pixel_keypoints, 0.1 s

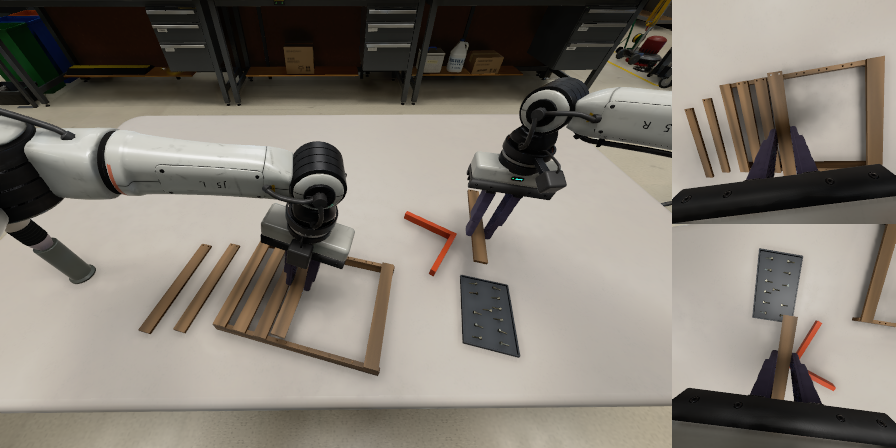R 297 12 563, 0 67 74, -97 -19 17, 24. L -68 105 511, -18 62 76, 95 31 -3, 24. Base. Head 0 48. Camera 520, 0 -67 -74

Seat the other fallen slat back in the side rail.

R668440500646509504636506496 L470530507468586506458581505
